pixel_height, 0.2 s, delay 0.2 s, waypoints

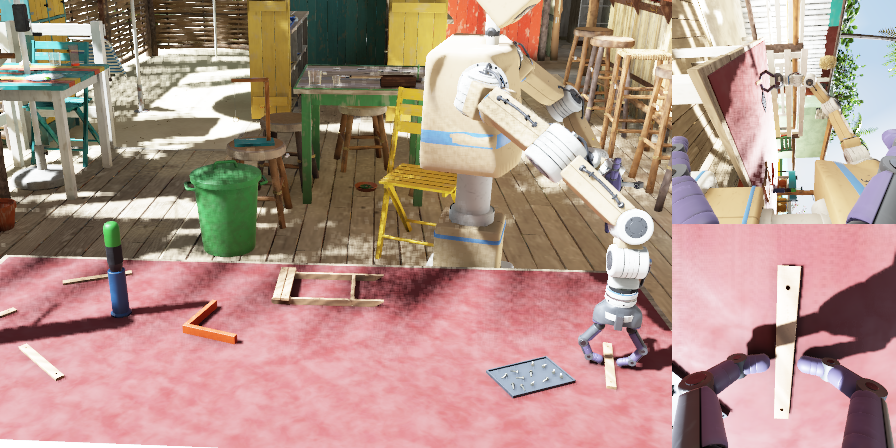R 570 824 1277, -1 100 0, 96 0 -28, 26, tips 0 -22 130, 0 21 130. L 772 672 1881, -30 0 -95, 0 -100 0, 126, tips 0 101 126, 0 -102 128. Base. Camera 828, 0 37 93, 100 0 0

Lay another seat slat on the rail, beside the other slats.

R608366000500501500501t500499500i500500500 L612196156500500500500t500500500i500500500 B500500501
